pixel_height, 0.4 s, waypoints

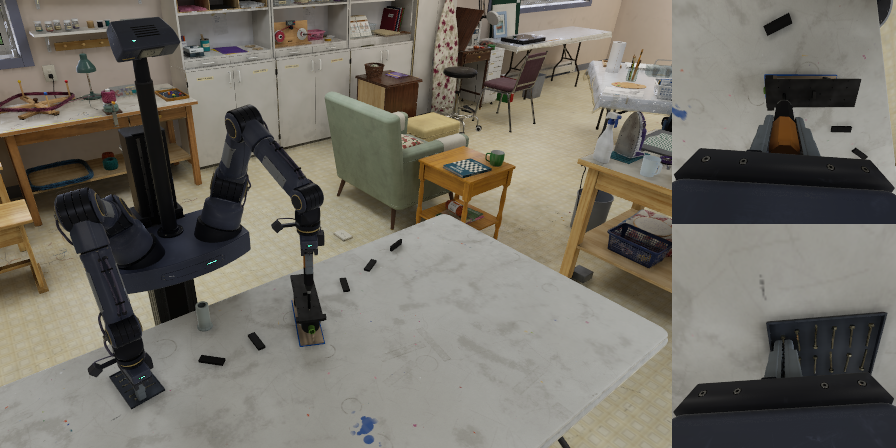R -515 1066 937, 0 100 0, -68 0 73, 2. L -71 827 1201, 0 100 1, -11 -1 99, 28. Base. Camera 1081, 1 50 87, 100 -1 0

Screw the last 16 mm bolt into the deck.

R140393015500500500499 L308264256500500501472 B500499500
